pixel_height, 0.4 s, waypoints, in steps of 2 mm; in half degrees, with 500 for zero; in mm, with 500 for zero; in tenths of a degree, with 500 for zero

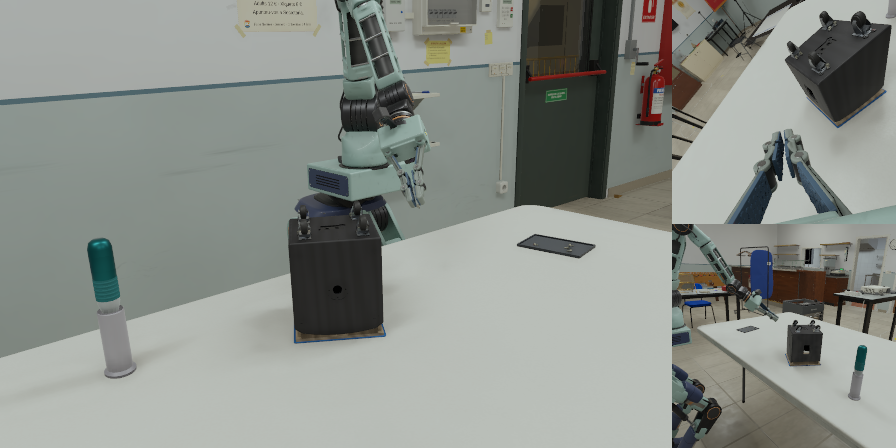R 141 270 1094, 4 60 -80, -93 32 19, 4. Base. Camera 1216, -1 28 96, 100 5 0

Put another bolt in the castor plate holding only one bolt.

R380183490500526529496 B500500500
